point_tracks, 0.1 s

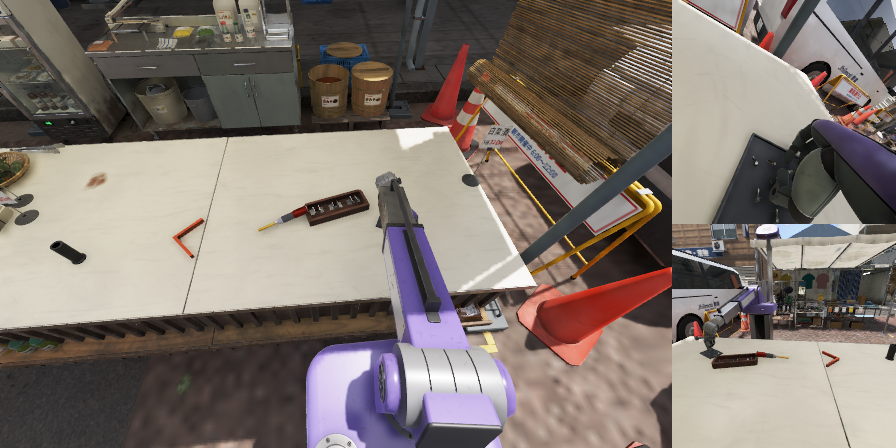R 284 9 1084, 0 59 81, 82 46 -34, 0, tips 18 36 105, 19 60 104, 7 37 87, -8 32 78, -18 32 70. Base. Head -5 54. Camera 1653, 0 -59 -81
0: (410.2, 206.6, 0.987)
1: (401.2, 224.0, 1.087)
2: (405.5, 226.3, 1.080)
3: (0.018, 0.036, 0.105)
4: (0.019, 0.060, 0.104)
5: (0.007, 0.037, 0.087)
6: (-0.008, 0.032, 0.078)
7: (-0.018, 0.032, 0.070)
base: (0.000, 0.000, 0.000)
head: (-0.088, 0.942)

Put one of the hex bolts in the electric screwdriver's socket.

0: (410.2, 206.5, 0.987)
1: (401.2, 224.0, 1.087)
2: (405.5, 226.3, 1.080)
4: (0.018, 0.060, 0.105)
6: (-0.009, 0.032, 0.078)
7: (-0.018, 0.032, 0.071)
